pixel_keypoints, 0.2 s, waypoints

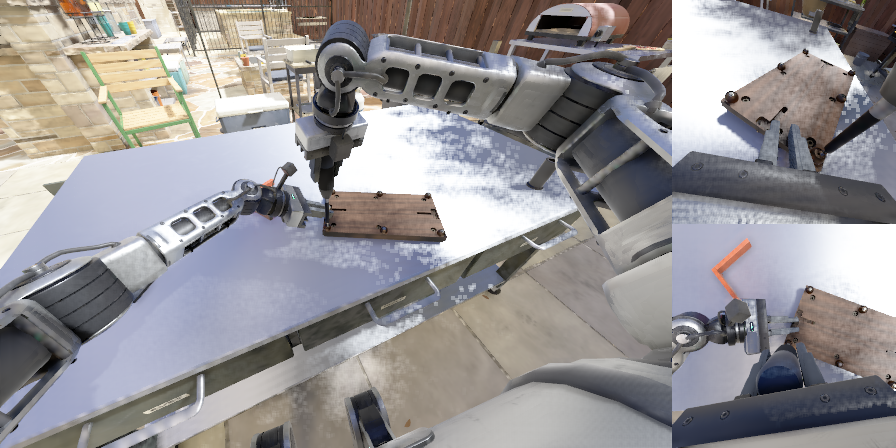R -23 -106 459, -16 48 86, 87 -35 35, 34. L -25 -34 600, 81 11 57, 37 65 -66, 14. Base. Head -18 45. Camera 441, 0 -71 -71

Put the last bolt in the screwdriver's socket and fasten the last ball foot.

R495345501477426505496417497 L448470501492485500487474500 B500500500 E502500
